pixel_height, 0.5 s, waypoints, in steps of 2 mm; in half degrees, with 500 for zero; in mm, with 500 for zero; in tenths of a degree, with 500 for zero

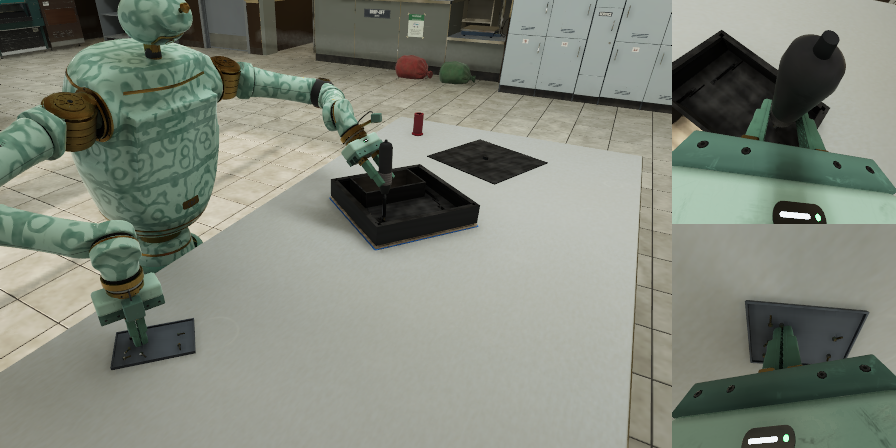R -375 632 661, 0 100 0, 82 0 57, 2. L 127 504 1111, 58 66 -48, -65 2 -76, 35. Base. Camera 1407, 0 50 87, 100 0 0

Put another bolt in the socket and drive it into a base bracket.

R139337387500500500498 L384177453500500501491 B500500500
